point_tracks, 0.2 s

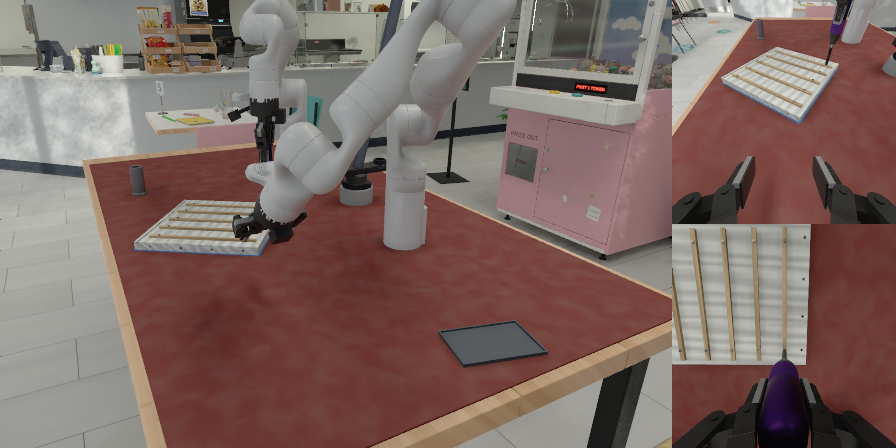R -186 -187 1339, -1 94 35, 10 -35 93, 35. L -146 14 981, -36 35 86, 88 -17 44, 60. Camera 489, 0 -93 -36
0: (263.5, 106.9, 1.297)
1: (262.7, 155.1, 1.314)
2: (267.5, 150.6, 1.365)
10: (276.4, 207.0, 0.877)
11: (279.5, 226.7, 0.998)
12: (240.4, 233.9, 0.963)

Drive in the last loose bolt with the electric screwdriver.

0: (263.7, 109.5, 1.301)
1: (264.4, 156.0, 1.333)
2: (266.2, 154.4, 1.352)
